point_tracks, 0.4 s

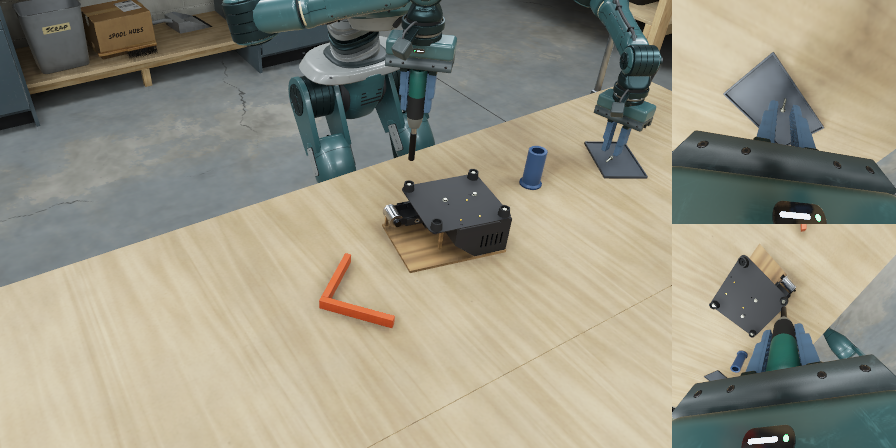R 141 -212 1104, 0 78 63, -97 -16 20, 30. L 625 -173 1418, 0 78 63, -66 -47 59, 18. Base. Camera 794, 0 -78 -63
0: (421.0, 36.4, 1.029)
1: (429.5, 104.0, 1.099)
2: (401.2, 100.5, 1.109)
10: (626.8, 98.6, 1.343)
11: (603.8, 143.1, 1.430)
12: (619.2, 149.9, 1.407)
base: (0.000, 0.000, 0.000)

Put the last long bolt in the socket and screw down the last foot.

0: (421.0, 35.6, 1.028)
1: (420.9, 102.2, 1.102)
2: (409.7, 100.8, 1.106)
10: (623.4, 106.3, 1.357)
11: (601.9, 150.6, 1.442)
12: (615.0, 156.6, 1.422)
